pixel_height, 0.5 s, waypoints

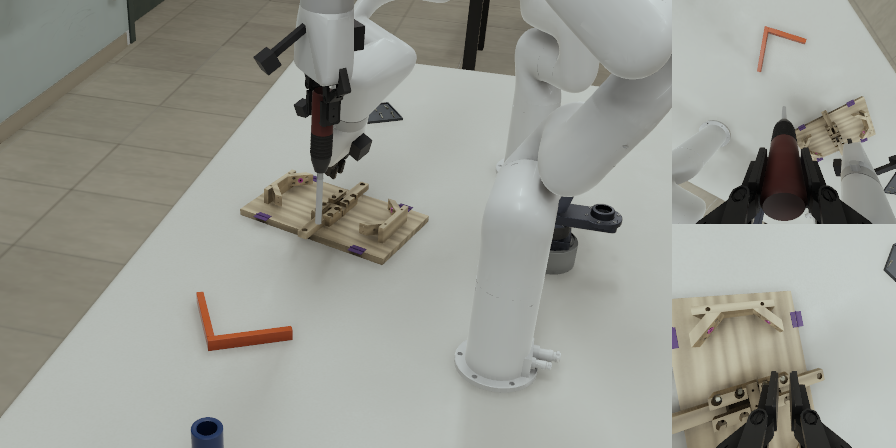R 28 796 1559, -11 88 46, 65 -28 70, 11. L 3 547 1265, 0 100 2, -49 -2 87, 34. Camera 896, 2 51 86, 100 -4 0

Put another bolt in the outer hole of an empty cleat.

R305133116468452450500 L315137338500500500466
